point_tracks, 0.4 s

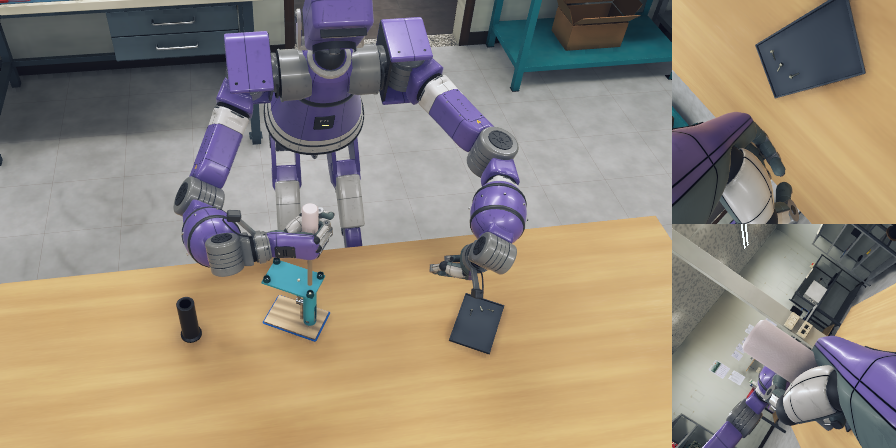R -14 -18 1438, 62 -58 53, 79 44 -43, 0, tips 35 63 103, 20 37 70, 5 36 69, -9 32 63. L 222 107 1627, -80 7 59, -59 -19 -78, 2, tips 17 -35 106, 18 -60 107, 7 -44 74, -10 -40 66. Base. Camera 1362, 3 -69 -72
0: (289.0, 249.9, 1.375)
1: (324.0, 211.8, 1.442)
2: (331.7, 216.1, 1.434)
3: (0.035, 0.063, 0.103)
4: (0.020, 0.037, 0.070)
5: (0.005, 0.036, 0.069)
6: (-0.009, 0.032, 0.063)
10: (481.1, 268.1, 1.556)
11: (430.0, 269.2, 1.619)
12: (434.7, 270.5, 1.636)
13: (0.017, -0.035, 0.106)
14: (0.018, -0.060, 0.107)
15: (0.007, -0.044, 0.074)
16: (-0.010, -0.040, 0.066)
base: (0.000, 0.000, 0.000)

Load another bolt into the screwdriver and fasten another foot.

0: (289.0, 249.5, 1.374)
1: (324.0, 211.6, 1.442)
2: (331.8, 215.9, 1.434)
3: (0.034, 0.065, 0.102)
4: (0.022, 0.046, 0.057)
5: (0.006, 0.046, 0.057)
6: (-0.010, 0.041, 0.055)
10: (490.3, 271.1, 1.551)
11: (446.8, 278.1, 1.638)
12: (453.2, 276.5, 1.651)
15: (0.007, -0.043, 0.074)
